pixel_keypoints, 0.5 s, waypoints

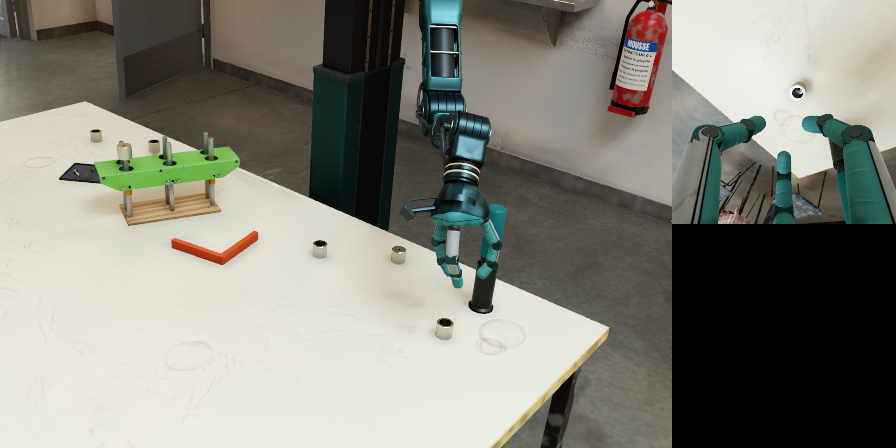R 220 84 1328, 9 96 28, 41 -29 86, 50, tips 0 -34 153, 29 17 152, -28 16 152. Base. Camera 1572, 5 -89 -46

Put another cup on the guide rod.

R603550540602655540612634535t500500500i500500500m500500500 B500500500
